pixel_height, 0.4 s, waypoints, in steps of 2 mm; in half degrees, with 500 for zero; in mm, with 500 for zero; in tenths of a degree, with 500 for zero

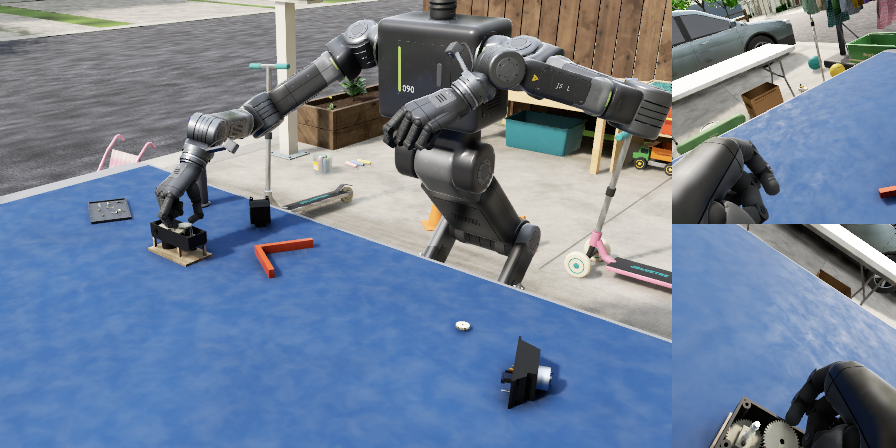R -331 596 1445, 7 99 -14, -65 -6 -75, 16, tips 17 25 106, 17 68 108, 6 44 69, -10 41 61, -21 40 55. L 122 369 1264, -37 90 21, 82 21 54, 26, tips 16 -18 106, 16 -75 108, 7 -43 74, -10 -40 66, -21 -39 59. Base. Camera 1423, 0 38 93, 100 0 0

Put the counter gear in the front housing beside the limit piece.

R183228412500500500498t500500499i501497499m500500500r500500500l500500500 L402149527500500500501t500500500i500500500m500500500r500500500l500500499 B500500500
